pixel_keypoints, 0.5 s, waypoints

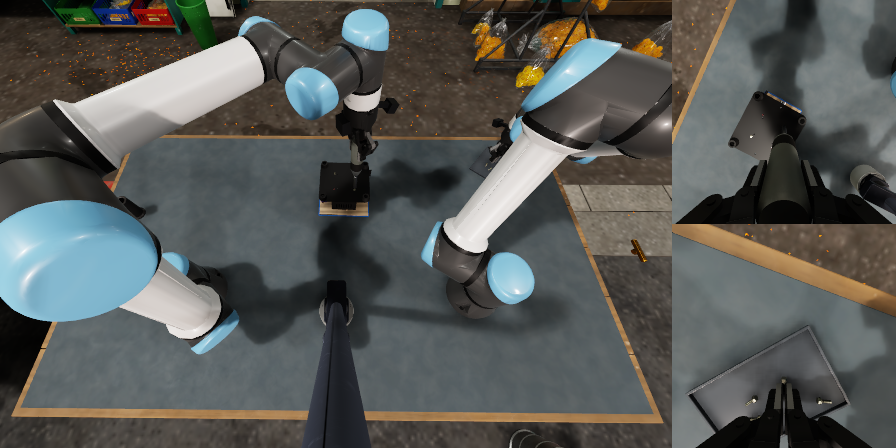R 620 -260 1022, -1 43 90, 94 -29 15, 2. L 56 -196 681, 3 42 91, 46 80 -38, 36. Camera 842, 0 -43 -90

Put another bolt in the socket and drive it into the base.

R679355462656392465658391465 L530310454532380465520362458
